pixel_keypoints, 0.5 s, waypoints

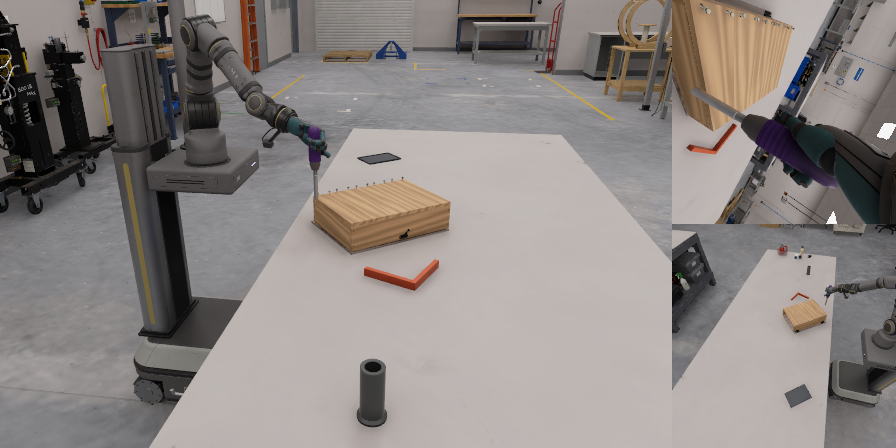R -43 -179 1311, 30 71 -63, 94 -12 32, 0, tips 54 81 66, 17 32 74, 5 25 61. Base. Camera 607, -1 -92 -40

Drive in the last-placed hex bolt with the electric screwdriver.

R469348500478391500486391500t499499501i500499493m500503492 B482578500
